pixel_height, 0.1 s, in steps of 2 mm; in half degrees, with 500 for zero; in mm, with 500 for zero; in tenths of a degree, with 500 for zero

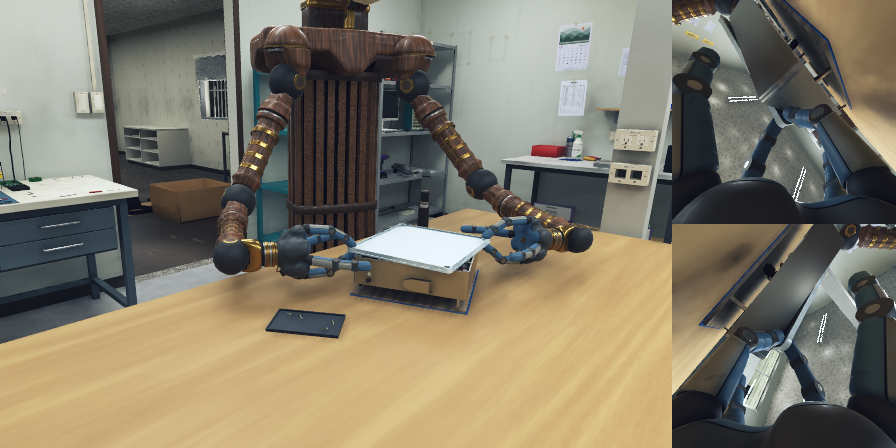R 37 337 1065, 96 1 27, 2 -100 -3, 5, tips 0 -14 179, 116 0 177, 1 11 178, -116 0 177. L 409 341 1162, -97 -2 -25, -3 100 3, 6, tips 0 11 179, 115 0 177, 0 -14 179, -116 0 176. Base. Camera 1198, 0 25 97, 100 -1 0

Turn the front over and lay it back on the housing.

R348248431500500500501t500499499i500500500m500501499r500500500 L487241428500500500502t500501499i500500500m500499499r500500500 B500500500
